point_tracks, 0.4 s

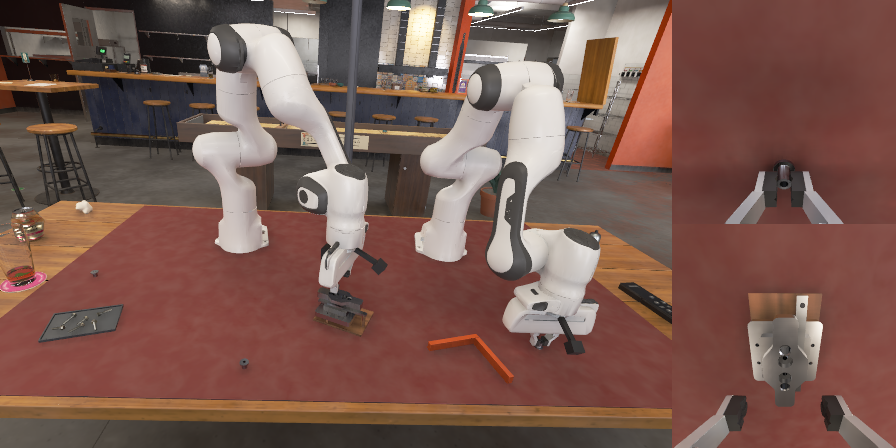R 13 138 874, -6 91 42, -39 36 -84, 62. L 497 283 849, -6 91 41, -100 -5 -5, 11. Camera 597, 6 -91 -41
0: (343.7, 235.5, 0.823)
1: (346.2, 270.4, 0.908)
2: (333.6, 286.7, 0.839)
10: (555.5, 298.9, 0.800)
11: (533.4, 339.1, 0.849)
12: (545.6, 339.5, 0.850)

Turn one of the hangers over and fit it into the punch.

0: (338.3, 233.6, 0.812)
1: (342.5, 272.1, 0.883)
2: (332.9, 282.1, 0.843)
10: (557.8, 292.7, 0.792)
11: (536.2, 333.7, 0.841)
12: (546.8, 334.0, 0.842)
